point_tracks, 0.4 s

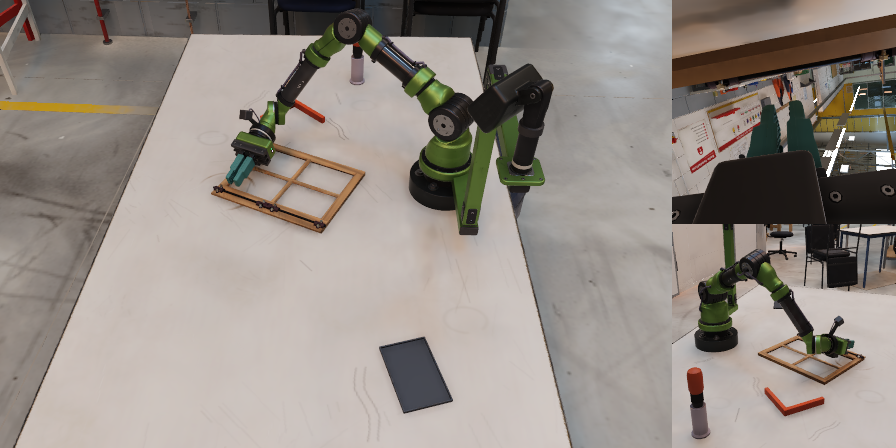R -248 -111 1546, -43 81 -41, 89 31 -33, 11. Camera 1043, -1 -72 -69
0: (257.1, 140.6, 1.595)
1: (228.3, 175.7, 1.551)
2: (239.0, 179.3, 1.541)

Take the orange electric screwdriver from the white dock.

0: (256.9, 139.8, 1.593)
1: (221.3, 172.7, 1.556)
2: (245.8, 180.9, 1.533)
